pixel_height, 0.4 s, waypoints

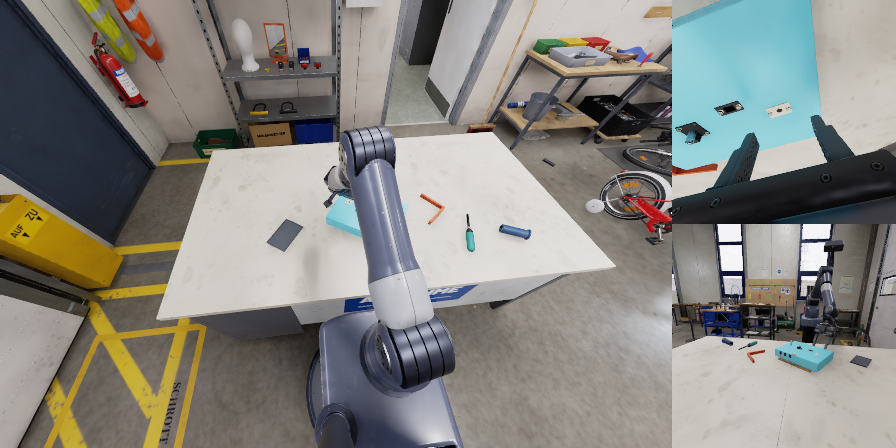R 53 722 675, 23 87 44, -90 1 45, 65. Base. Head -6 54. Camera 842, 0 81 59, 100 0 0

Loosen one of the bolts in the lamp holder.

R347199095500500501500 B500500500
